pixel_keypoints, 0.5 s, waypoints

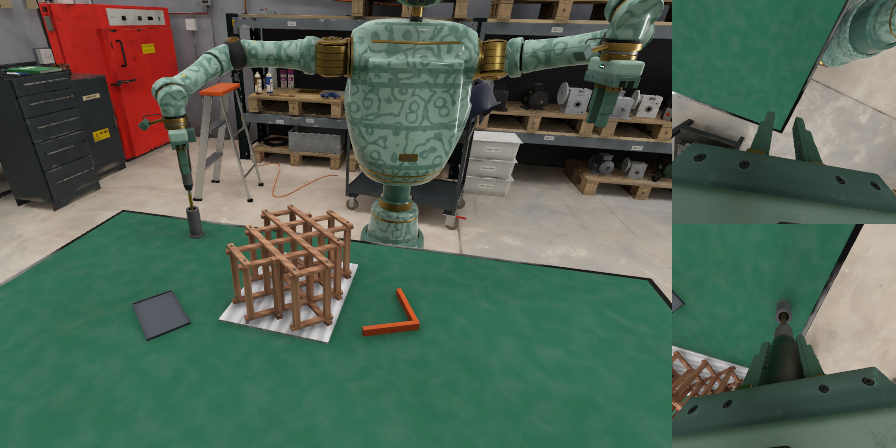R -448 -167 1152, 1 88 48, -37 -44 82, 34. L 565 -226 838, -1 89 46, 4 -46 88, 26. Base. Camera 628, 2 -88 -47

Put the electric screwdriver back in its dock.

R344377519353438522352431515 L777254500
